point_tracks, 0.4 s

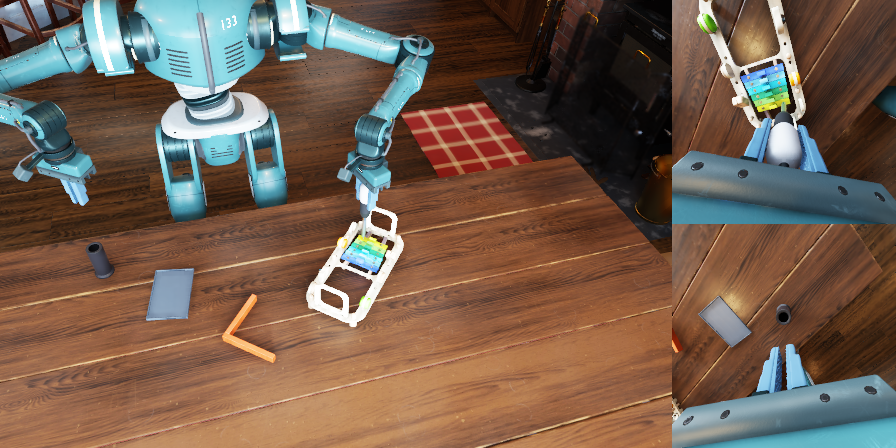R -574 -59 1188, -2 69 72, -95 -25 21, 8. L 74 -59 1302, -2 69 72, -55 -61 57, 34. Base. Camera 1074, 2 -69 -72
0: (59.5, 154.6, 1.101)
1: (83.8, 198.2, 1.185)
2: (73.1, 195.2, 1.191)
10: (368.2, 161.0, 1.215)
11: (358.6, 192.4, 1.317)
12: (371.5, 205.4, 1.287)
base: (0.000, 0.000, 0.000)

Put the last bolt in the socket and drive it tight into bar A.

0: (59.5, 154.6, 1.101)
1: (83.9, 198.2, 1.185)
2: (72.9, 195.1, 1.191)
10: (369.2, 160.6, 1.215)
11: (363.5, 196.1, 1.307)
12: (368.3, 200.9, 1.296)
